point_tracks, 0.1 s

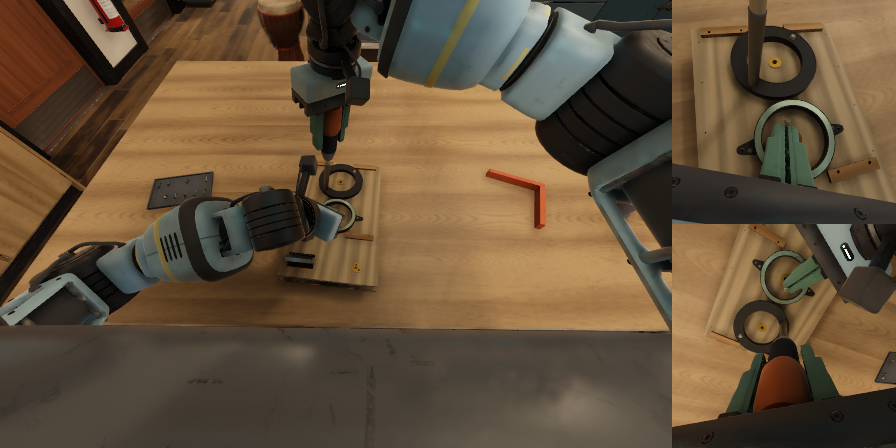R -13 -158 429, -8 51 86, -83 44 -34, 37. L -14 -26 510, 33 -10 94, 86 43 -26, 2. Base. Camera 473, 0 -52 -86
0: (332.0, 65.4, 0.327)
1: (340.5, 131.8, 0.439)
2: (314.3, 141.7, 0.420)
10: (303.3, 215.0, 0.397)
11: (332.9, 213.3, 0.507)
12: (324.3, 209.1, 0.513)
base: (0.000, 0.000, 0.000)

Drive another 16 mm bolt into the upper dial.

0: (331.6, 60.7, 0.338)
1: (332.7, 132.9, 0.439)
2: (322.7, 135.1, 0.433)
10: (304.7, 216.8, 0.407)
11: (332.5, 215.8, 0.518)
12: (324.7, 212.0, 0.523)
